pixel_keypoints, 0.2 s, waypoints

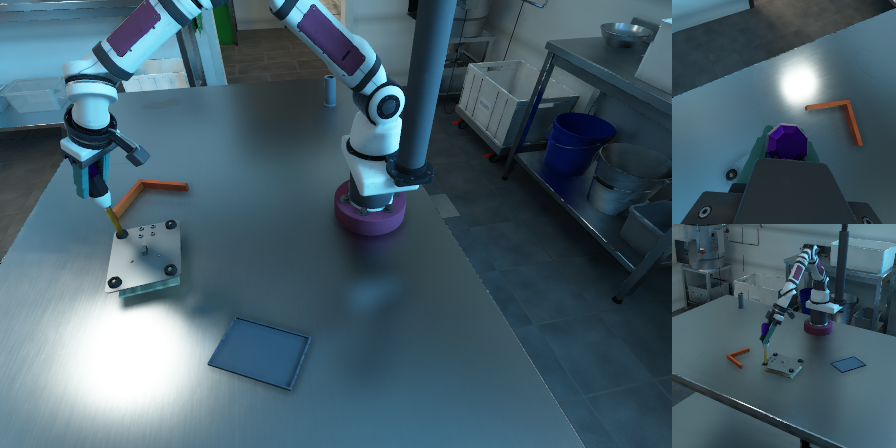R -462 -73 694, -47 52 72, 35 -64 69, 32. Camera 588, 0 -73 -68

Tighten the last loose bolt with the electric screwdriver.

R258381505250453510268434500
